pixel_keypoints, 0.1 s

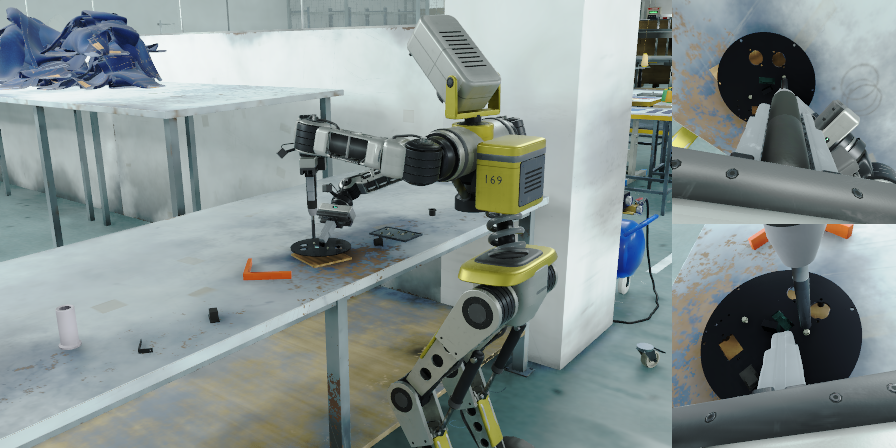R -38 43 2077, -39 75 -53, -86 -11 49, 0. L -70 -87 2037, 5 96 27, 14 -28 95, 31. Base. Camera 649, -3 -96 -27

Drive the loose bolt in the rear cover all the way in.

R502477500490521500484520500 L474391496477449489476451503 B500500500
